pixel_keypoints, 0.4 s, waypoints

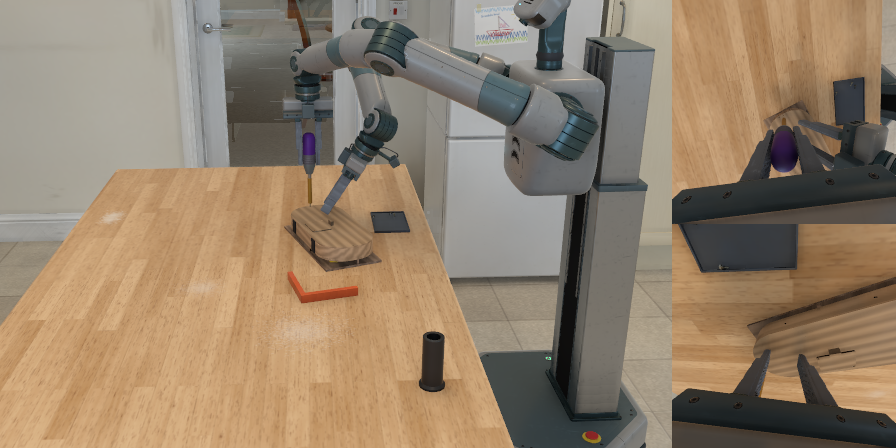R -21 -51 2134, -52 77 37, -13 36 -92, 50. L -71 -171 2136, 1 93 36, 100 -2 3, 34. Base. Camera 1562, -1 -93 -36

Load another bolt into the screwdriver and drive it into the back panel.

R515416500 L471336499481403499464402499 B500500500
